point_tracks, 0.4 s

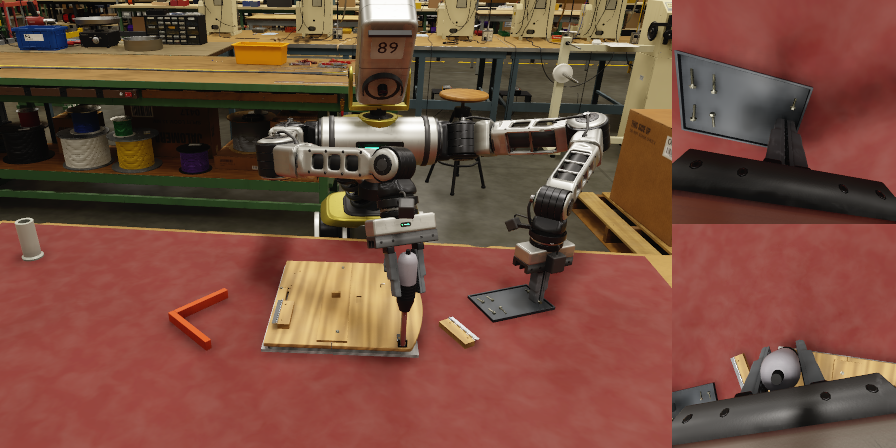R 121 107 918, 12 99 0, -96 12 -26, 33. L 419 149 1139, 0 91 42, 94 -14 32, 2. Base. Camera 628, 0 -91 -42
0: (398.4, 215.8, 0.918)
1: (421.4, 284.2, 0.925)
2: (392.4, 288.9, 0.911)
10: (544.7, 243.1, 1.089)
11: (539.7, 293.4, 1.143)
12: (531.2, 295.4, 1.136)
base: (0.000, 0.000, 0.000)

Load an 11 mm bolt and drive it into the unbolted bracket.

0: (397.6, 217.8, 0.919)
1: (418.5, 286.3, 0.926)
2: (395.0, 290.4, 0.914)
10: (545.5, 243.1, 1.088)
11: (540.0, 293.4, 1.142)
12: (532.1, 295.2, 1.135)
